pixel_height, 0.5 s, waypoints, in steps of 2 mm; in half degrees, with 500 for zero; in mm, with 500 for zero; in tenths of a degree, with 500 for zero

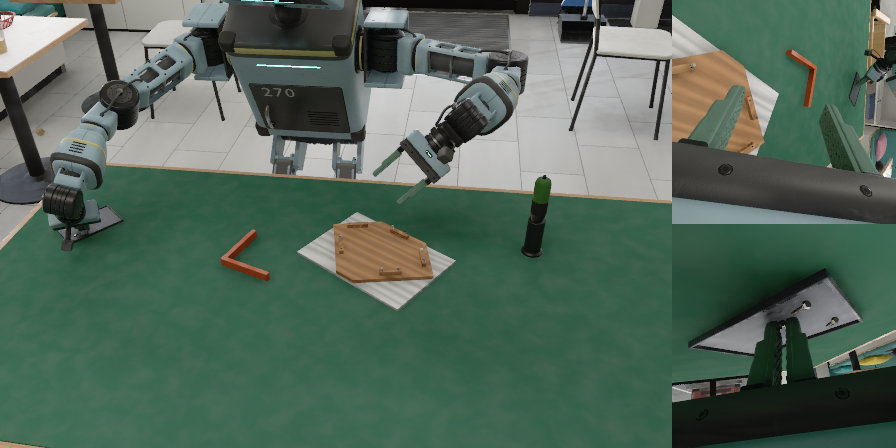R -683 974 1373, -17 77 62, -96 0 -27, 6. L 89 768 1199, -76 61 -20, -64 -67 38, 69. Base. Camera 1752, -2 59 81, 100 4 0

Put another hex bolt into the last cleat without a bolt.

R084219398498499499494 L389185492 B500500500
